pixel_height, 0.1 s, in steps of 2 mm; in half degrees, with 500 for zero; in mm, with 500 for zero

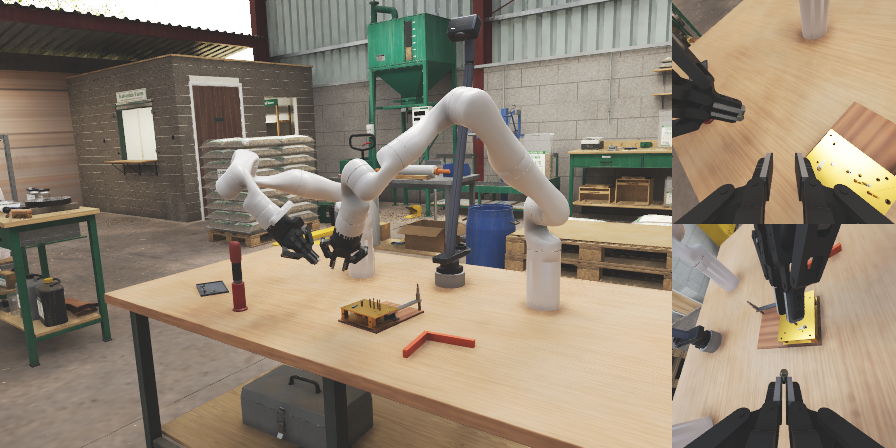R -90 359 1499, 68 73 -4, -57 50 -65, 3. L -8 361 1421, -21 78 59, 97 26 0, 24. Camera 1297, -1 18 98, 100 5 0

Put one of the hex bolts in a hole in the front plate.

R316262460498500497499 L336260469513475482503
